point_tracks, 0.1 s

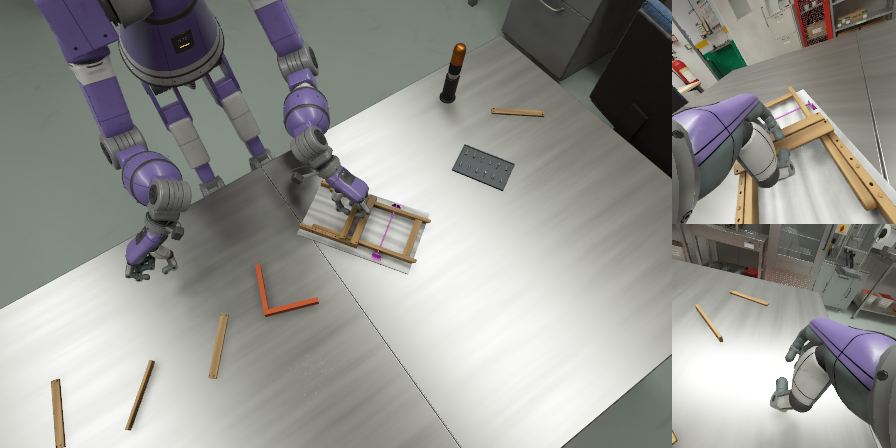R -412 121 1086, 14 71 69, -94 31 -13, 16, tips 17 25 106, 17 69 108, 6 44 74, -10 41 66. L 44 -21 1209, 9 67 73, -91 -24 34, 5, tips 17 -33 106, 18 -61 108, 6 -45 63, -10 -43 56. Base. Camera 1100, -3 -45 -89
0: (134.6, 239.8, 1.003)
1: (164.8, 272.9, 1.088)
2: (149.4, 277.9, 1.084)
3: (0.017, 0.025, 0.106)
4: (0.017, 0.069, 0.108)
5: (0.006, 0.044, 0.074)
6: (-0.010, 0.041, 0.066)
10: (348.6, 180.5, 1.121)
11: (347.6, 213.8, 1.214)
12: (356.4, 216.1, 1.205)
13: (0.017, -0.033, 0.106)
14: (0.018, -0.061, 0.108)
15: (0.006, -0.045, 0.063)
16: (-0.010, -0.043, 0.056)
base: (0.000, 0.000, 0.000)

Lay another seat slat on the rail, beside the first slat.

0: (134.6, 239.9, 1.003)
1: (164.8, 272.9, 1.088)
2: (149.3, 277.9, 1.084)
5: (0.006, 0.043, 0.074)
10: (348.7, 181.0, 1.123)
11: (348.4, 214.4, 1.215)
12: (355.6, 216.2, 1.208)
13: (0.018, -0.038, 0.104)
14: (0.018, -0.057, 0.107)
16: (-0.010, -0.043, 0.057)
